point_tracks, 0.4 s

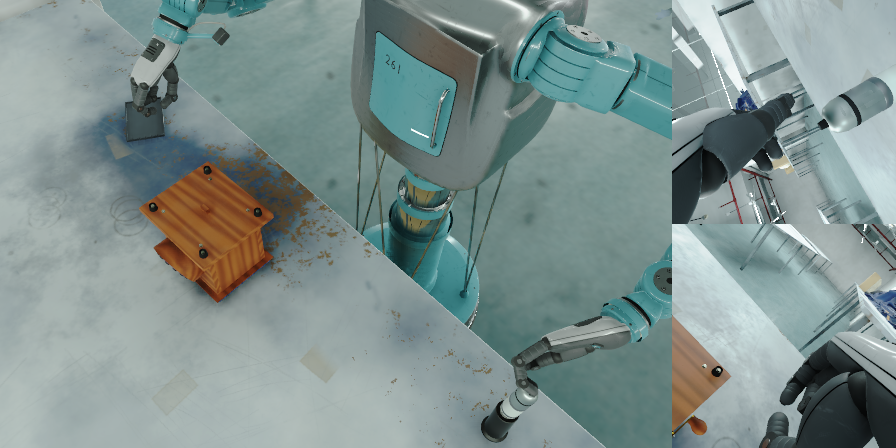R -338 -214 1079, -11 69 72, -59 53 -60, 3, tips 18 34 107, 18 60 108, 6 43 74. L 305 249 782, -30 93 -23, 95 27 -14, 0, tips 64 -95 80, 23 -81 105, 5 -84 111. Base. Camera 1042, 1 -59 -80
0: (149.5, 53.5, 0.993)
1: (162.2, 108.1, 1.085)
2: (152.7, 113.1, 1.072)
3: (0.018, 0.034, 0.107)
4: (0.018, 0.060, 0.108)
5: (0.006, 0.043, 0.074)
10: (573.0, 319.5, 0.809)
11: (563.0, 405.8, 0.781)
12: (548.4, 401.3, 0.784)
13: (0.064, -0.095, 0.080)
14: (0.023, -0.081, 0.105)
15: (0.005, -0.084, 0.111)
base: (0.000, 0.000, 0.000)

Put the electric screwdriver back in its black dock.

done
